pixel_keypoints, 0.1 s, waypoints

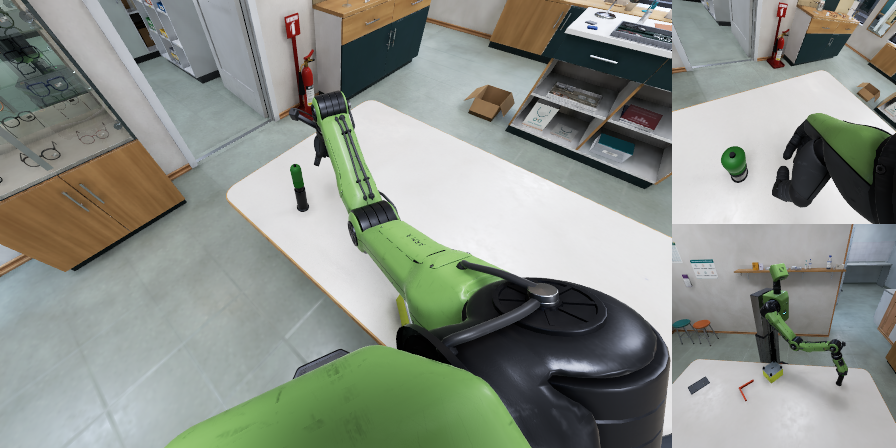R -53 -190 756, -24 71 66, 19 -63 75, 4, tips 17 33 107, 18 61 108, 6 43 75, -10 40 66. Base. Head -22 56. Camera 1505, 0 -56 -83

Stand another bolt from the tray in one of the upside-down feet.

R497353506486410508488407499t501507495i502487494m500501498r500500497 B500500500 E500499
